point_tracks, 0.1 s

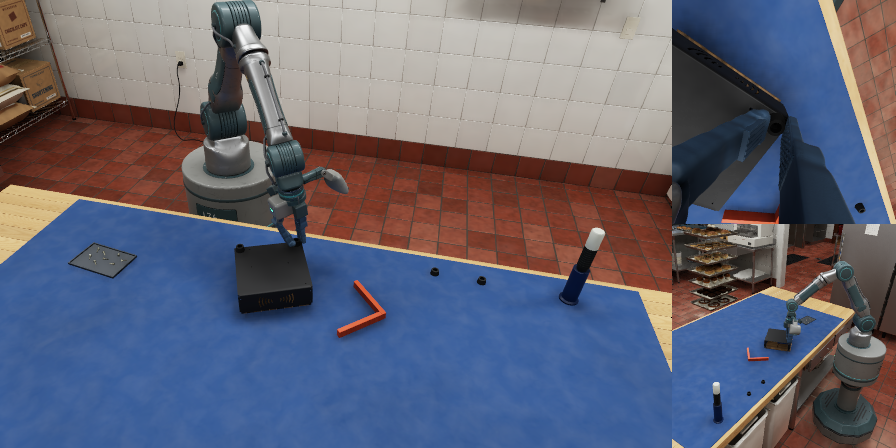R -97 37 1289, 8 76 64, 84 -40 37, 18. Base. Camera 884, 3 -81 -59
0: (292.3, 201.2, 1.212)
1: (292.4, 239.8, 1.282)
2: (304.6, 234.1, 1.296)
base: (0.000, 0.000, 0.000)

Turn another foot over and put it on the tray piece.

0: (292.5, 201.9, 1.214)
1: (290.1, 241.5, 1.282)
2: (307.2, 233.4, 1.301)
